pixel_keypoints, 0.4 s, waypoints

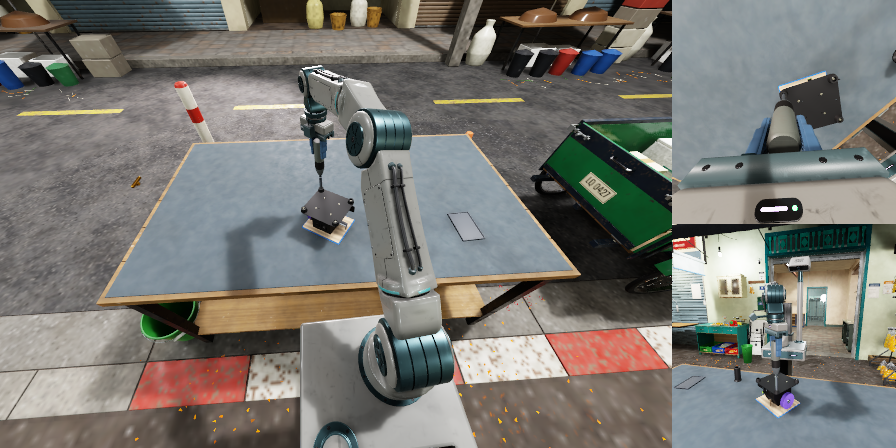R -62 -254 797, 0 63 78, 74 52 -42, 36. Base. Camera 758, 0 -62 -78

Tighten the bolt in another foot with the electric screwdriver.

R479343502477390499486397505 B500500500
